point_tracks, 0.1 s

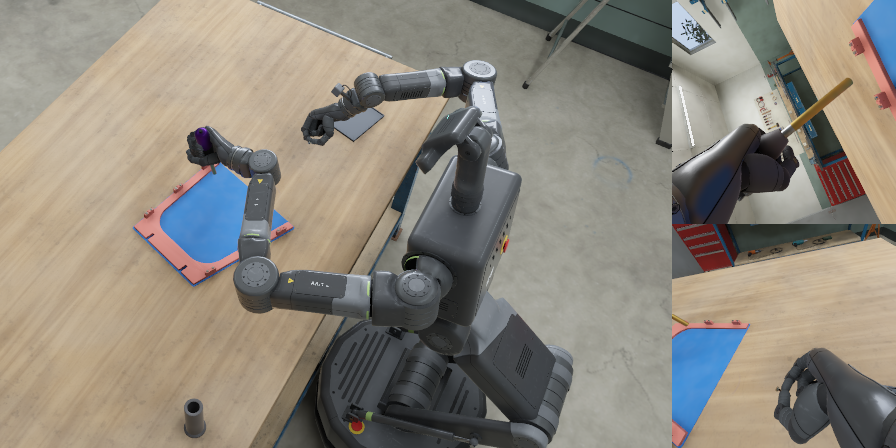R -66 -213 2072, -35 92 19, -73 -40 56, 0, tips 18 41 105, 19 54 107, 7 45 63, -10 43 56, -22 42 51. L -371 -168 1828, -98 21 2, 17 85 -50, 0, tips 36 -63 103, 20 -36 71, 6 -34 71, -9 -30 66, -21 -29 65. Base. Camera 1631, 12 -58 -80
0: (326.0, 102.9, 2.049)
1: (313.2, 146.0, 2.066)
2: (308.0, 143.5, 2.078)
3: (0.018, 0.041, 0.105)
4: (0.019, 0.054, 0.107)
5: (0.007, 0.045, 0.063)
6: (-0.010, 0.043, 0.056)
7: (-0.022, 0.042, 0.051)
10: (229.1, 142.5, 1.827)
11: (180.6, 156.4, 1.824)
12: (180.0, 149.7, 1.833)
13: (0.036, -0.063, 0.103)
14: (0.020, -0.036, 0.071)
15: (0.006, -0.034, 0.071)
16: (-0.009, -0.030, 0.066)
17: (-0.021, -0.029, 0.065)
base: (0.000, 0.000, 0.000)

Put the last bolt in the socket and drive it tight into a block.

0: (311.2, 110.7, 2.030)
1: (303.0, 155.3, 2.033)
2: (296.7, 153.7, 2.042)
3: (0.021, 0.055, 0.095)
4: (0.022, 0.041, 0.098)
5: (0.007, 0.044, 0.063)
7: (-0.021, 0.042, 0.051)
10: (246.5, 147.8, 1.798)
11: (199.0, 164.9, 1.806)
12: (197.9, 157.5, 1.813)
13: (0.034, -0.065, 0.102)
14: (0.021, -0.044, 0.057)
15: (0.006, -0.043, 0.057)
16: (-0.010, -0.042, 0.056)
17: (-0.021, -0.039, 0.047)
